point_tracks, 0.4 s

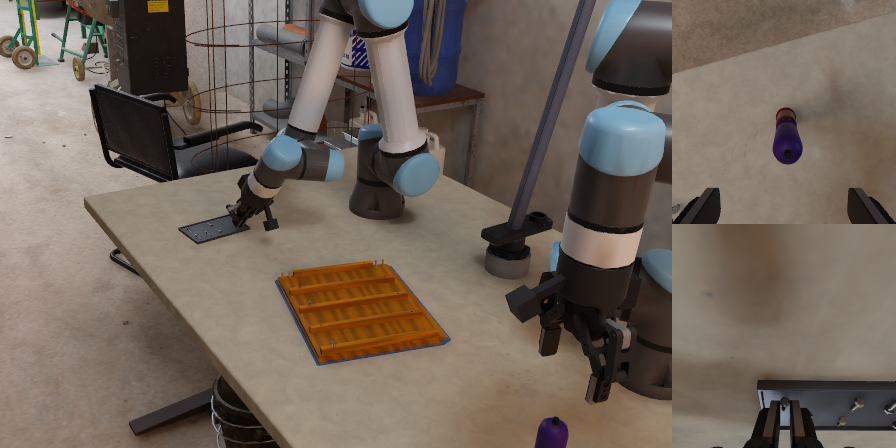R -233 -14 1787, -43 51 75, -76 25 -60, 9. L 269 165 828, -4 91 42, -32 -41 85, 85. Camera 1547, 4 -90 -43
0: (257.3, 190.6, 1.697)
1: (245.2, 215.8, 1.795)
2: (235.5, 218.6, 1.778)
10: (590.9, 275.3, 0.777)
11: (544.6, 341.8, 0.873)
12: (599.7, 396.0, 0.783)

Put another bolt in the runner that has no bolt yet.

0: (257.1, 191.1, 1.698)
1: (244.6, 216.6, 1.795)
2: (236.6, 219.0, 1.781)
10: (590.8, 275.5, 0.776)
11: (544.7, 341.7, 0.873)
12: (599.8, 396.1, 0.783)
